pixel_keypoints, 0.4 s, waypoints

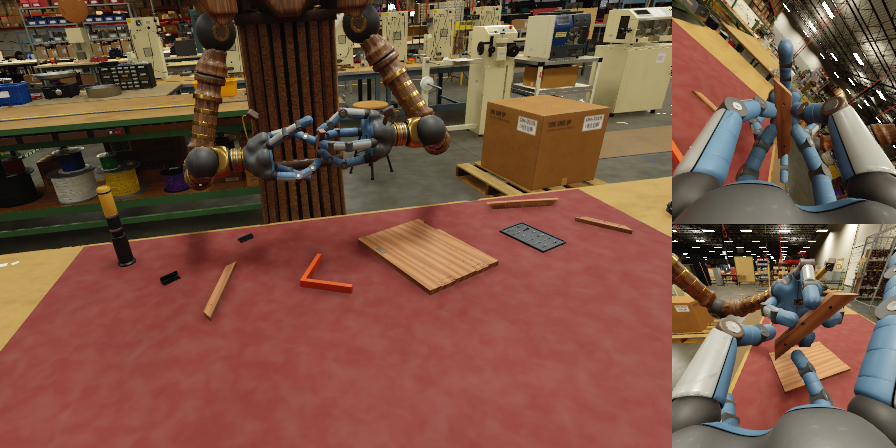R -58 -187 1068, 99 -12 12, 15 94 -31, 39, tips 0 -29 178, 146 0 157, 0 29 178, -146 0 158. L -30 -206 1022, -98 13 -17, -4 -89 -45, 31, tips 0 25 178, 26 -1 178, 1 -26 178, -25 1 178. Base. Camera 589, -5 -89 -44

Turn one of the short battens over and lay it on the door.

R427399500t500501500i500500500m500500500r500500500 L535368501489364505490385498t501495498i492506496m495507497r506494497 B500500500
